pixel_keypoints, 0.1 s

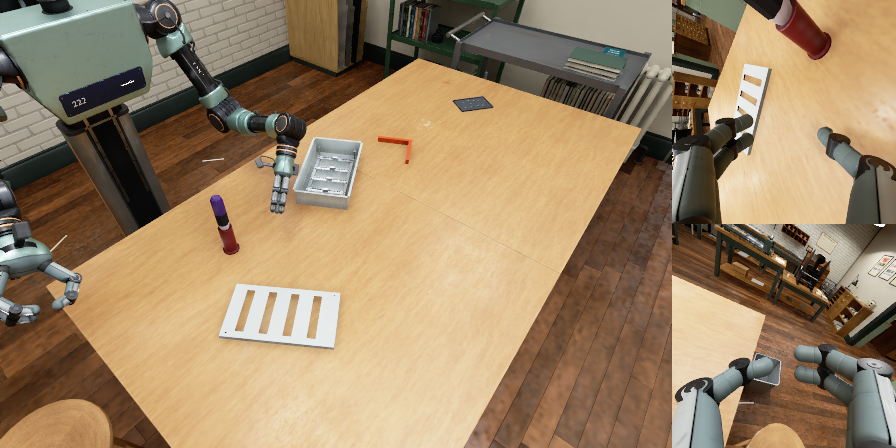R -452 141 607, 61 75 -23, -53 17 -83, 20, tips 0 -19 129, 12 18 131, -12 18 131. L -168 -47 1108, -16 99 -2, -15 0 99, 71, tips 0 46 146, 12 -41 147, -12 -42 147. Base. Camera 877, -1 -69 -72

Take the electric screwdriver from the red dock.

R181545500227626500198640500t500501500i500500500m500500500 L445420506430479494435478506t500499500i500506500m500506500 B500500500
